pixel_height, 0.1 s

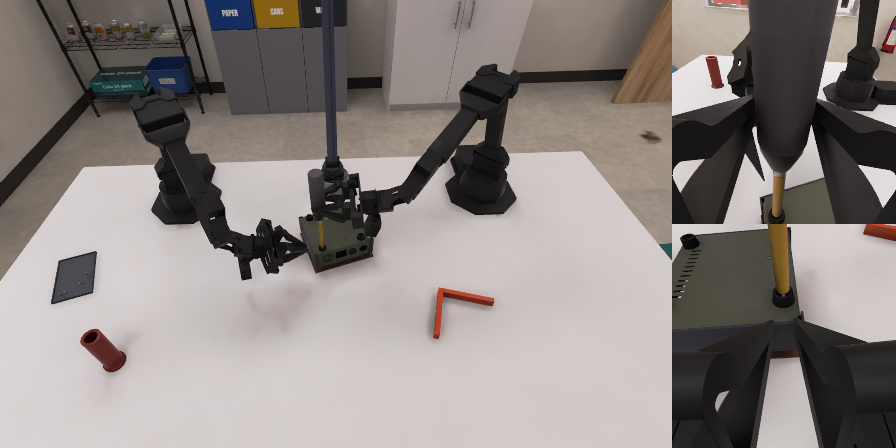R -100 720 619, 82 51 27, 31 0 -95, 14. L -57 584 636, -99 13 -1, -1 0 100, 35. Camera 810, -2 71 70, 100 2 0

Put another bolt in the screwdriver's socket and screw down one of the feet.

R301248090500500500500 L316204224500500500490
